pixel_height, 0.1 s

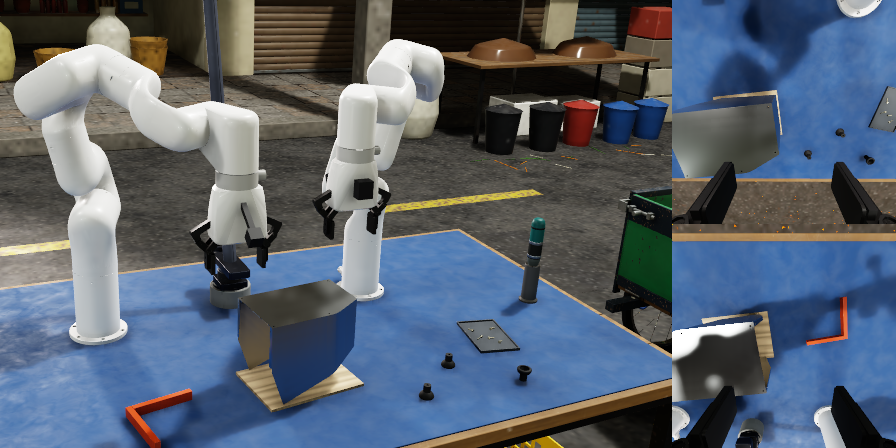R -155 586 1394, 0 100 -1, -90 0 -43, 89. L 58 578 1577, 0 100 0, 90 0 43, 89. Camera 882, 2 34 94, 100 -5 0

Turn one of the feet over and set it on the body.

L350230301500499500460
